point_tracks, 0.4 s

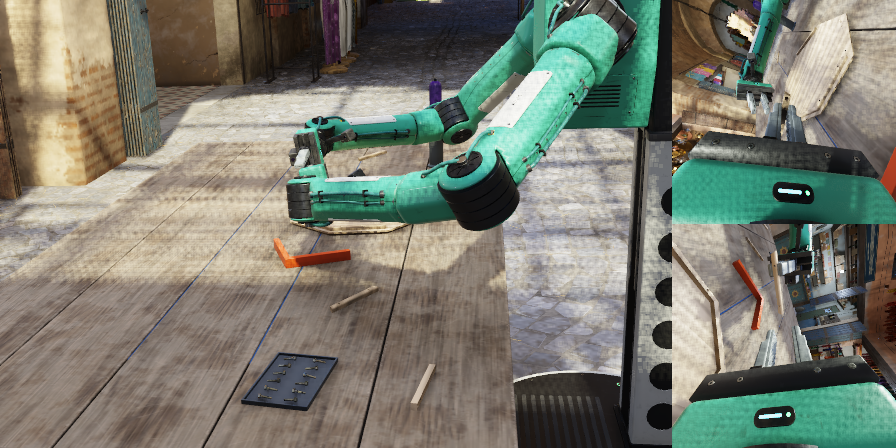R -75 -115 1858, -16 46 -87, -21 -88 -42, 24. L -17 -68 1725, 17 -11 98, 24 97 7, 8. Base. Camera 589, -5 -95 -31
0: (310.8, 149.5, 1.963)
1: (302.9, 179.4, 1.867)
2: (298.4, 161.3, 1.849)
10: (315.5, 194.4, 1.608)
11: (328.5, 196.3, 1.726)
12: (325.2, 182.8, 1.724)
base: (0.000, 0.000, 0.000)

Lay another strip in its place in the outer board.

0: (316.2, 160.1, 1.936)
1: (306.7, 183.6, 1.831)
2: (305.4, 164.0, 1.817)
10: (304.9, 196.0, 1.657)
11: (316.6, 185.0, 1.773)
12: (315.9, 175.6, 1.767)
